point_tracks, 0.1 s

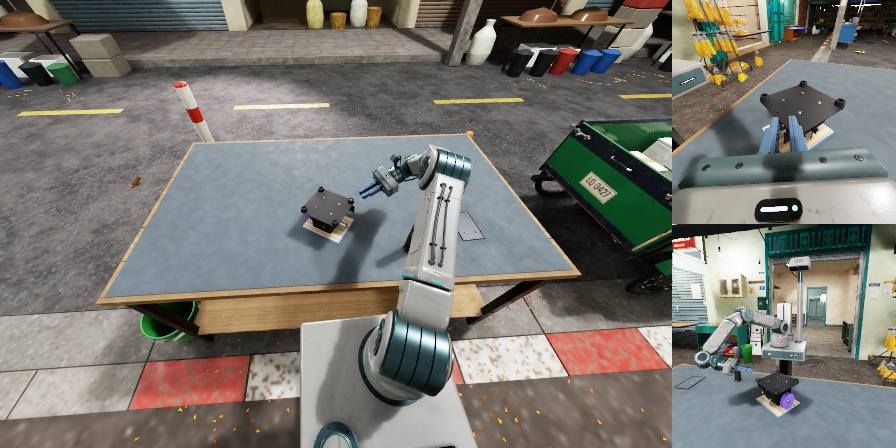R 105 -115 853, -87 50 -3, -45 -75 49, 13. Base. Camera 756, 0 -62 -78
0: (389.7, 177.2, 0.856)
1: (364.7, 195.7, 0.845)
2: (360.4, 189.8, 0.861)
base: (0.000, 0.000, 0.000)

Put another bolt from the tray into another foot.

0: (401.4, 176.1, 0.848)
1: (379.0, 198.7, 0.845)
2: (373.5, 192.7, 0.858)
